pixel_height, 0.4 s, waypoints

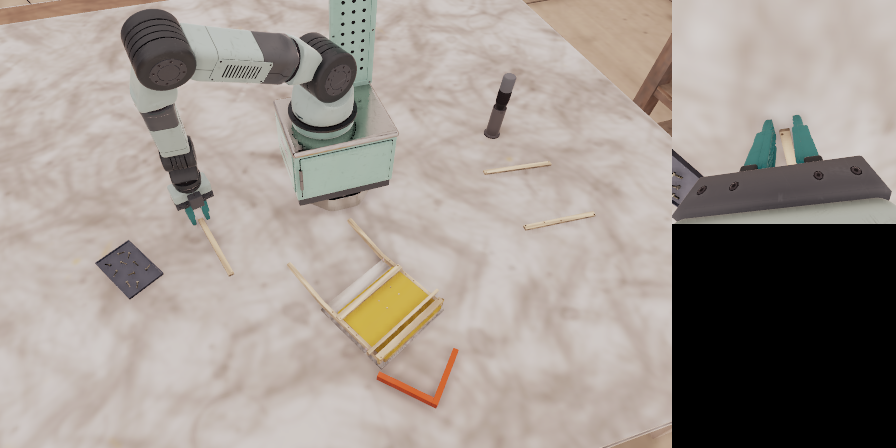R -357 998 820, 0 100 0, 86 0 52, 26. Camera 1010, 0 78 62, 100 0 0

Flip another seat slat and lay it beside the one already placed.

R199217016500500500501
